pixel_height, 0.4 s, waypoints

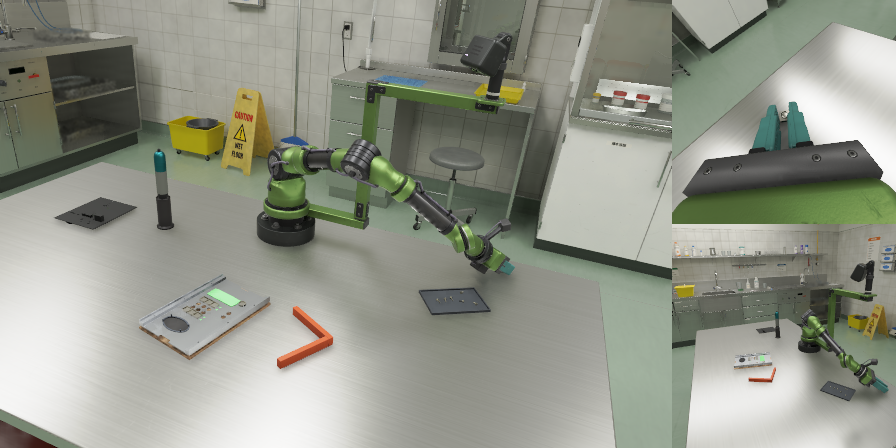R 500 678 1175, 73 56 40, 48 1 -88, 16. Camera 703, 3 44 90, 100 -7 0

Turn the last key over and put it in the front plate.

R505261039500500501498
